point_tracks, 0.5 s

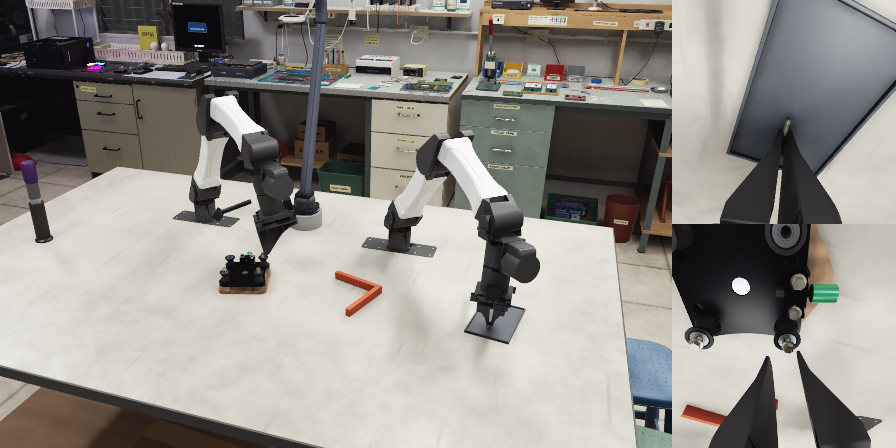R -175 61 1564, 22 89 40, -19 -36 91, 24. L 334 210 1370, -6 95 30, 95 14 -27, 5. Camera 777, -1 -91 -41
0: (251.1, 203.9, 1.516)
1: (265.2, 251.2, 1.544)
2: (263.6, 244.1, 1.584)
10: (496.5, 268.1, 1.334)
11: (495.1, 320.8, 1.366)
12: (483.2, 318.7, 1.373)

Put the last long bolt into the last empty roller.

10: (496.3, 266.6, 1.340)
11: (496.4, 319.4, 1.372)
12: (480.7, 316.4, 1.381)
